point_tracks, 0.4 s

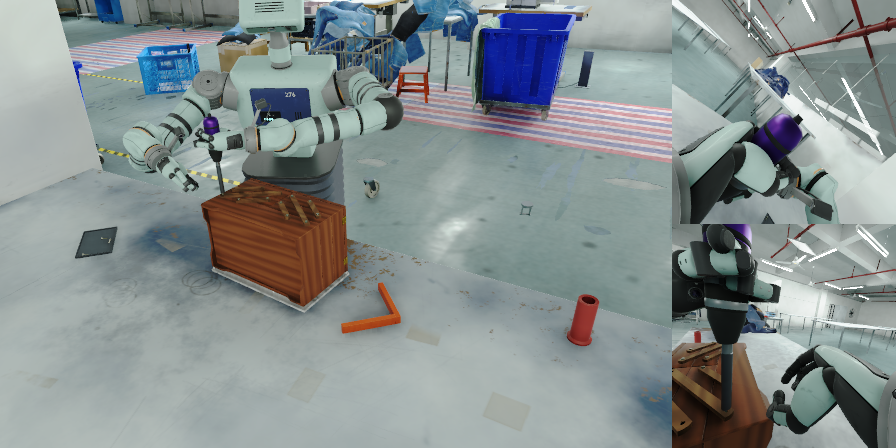R -329 -81 1224, 71 65 27, 15 23 -96, 5, tips 15 27 90, 15 52 91, 5 36 62. L -330 -214 1216, -90 -25 37, 44 -48 76, 0, tips 11 -38 97, 17 -27 98, 5 -37 69. Base. Camera 750, -4 -87 -49
0: (156.2, 154.8, 1.192)
1: (197.5, 188.3, 1.236)
2: (196.3, 190.0, 1.212)
3: (0.015, 0.027, 0.090)
4: (0.015, 0.052, 0.091)
5: (0.005, 0.036, 0.062)
10: (237.3, 142.1, 1.171)
11: (198.1, 131.1, 1.223)
12: (192.6, 134.0, 1.208)
13: (0.011, -0.038, 0.097)
14: (0.017, -0.027, 0.098)
15: (0.005, -0.037, 0.069)
base: (0.000, 0.000, 0.000)

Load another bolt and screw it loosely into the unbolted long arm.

0: (156.1, 154.9, 1.192)
1: (197.4, 188.5, 1.235)
2: (196.2, 190.2, 1.212)
4: (0.016, 0.051, 0.091)
10: (237.7, 143.9, 1.173)
11: (198.6, 132.6, 1.225)
12: (193.1, 135.6, 1.210)
13: (0.025, -0.053, 0.090)
14: (0.021, -0.008, 0.082)
15: (0.005, -0.036, 0.062)
